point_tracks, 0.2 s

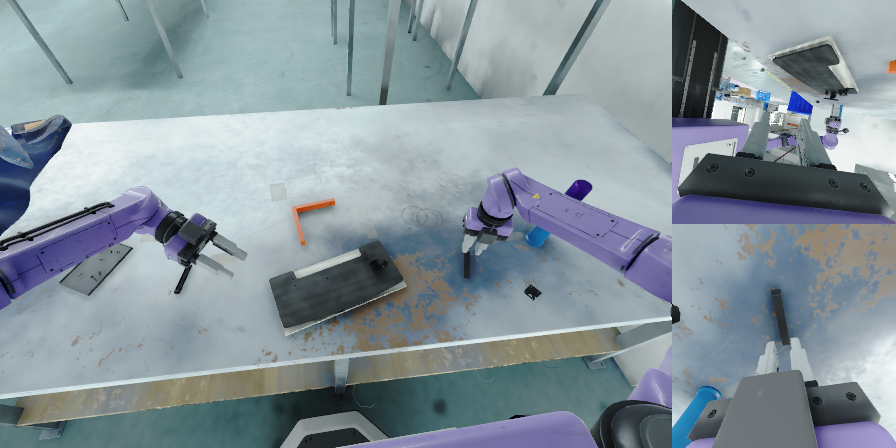R 353 60 769, 1 62 78, -96 -20 17, 21. L -209 83 608, 84 53 11, 38 -72 58, 39. Base. Camera 677, 0 -62 -78
0: (489.7, 216.8, 0.675)
1: (479.4, 248.0, 0.766)
2: (462.9, 244.6, 0.773)
10: (180.4, 232.7, 0.594)
11: (241.2, 252.1, 0.625)
12: (224.7, 275.2, 0.591)
base: (0.000, 0.000, 0.000)

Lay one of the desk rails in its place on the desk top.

0: (488.3, 218.7, 0.679)
1: (478.2, 249.5, 0.769)
2: (461.8, 246.1, 0.776)
10: (180.5, 232.7, 0.595)
11: (241.2, 252.1, 0.625)
12: (224.7, 275.2, 0.591)
